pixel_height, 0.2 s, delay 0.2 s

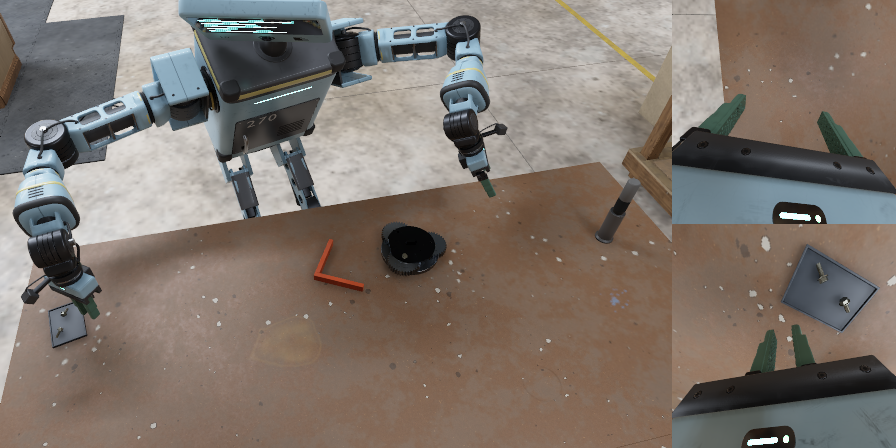R -591 1020 683, 5 100 -8, -90 8 43, 23. L 418 963 1075, 51 86 -4, -7 -1 -100, 101. Base. Camera 1078, -1 73 69, 100 1 0

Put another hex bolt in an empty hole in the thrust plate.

R056316054492493513500 L487178116500500501500 B500500500
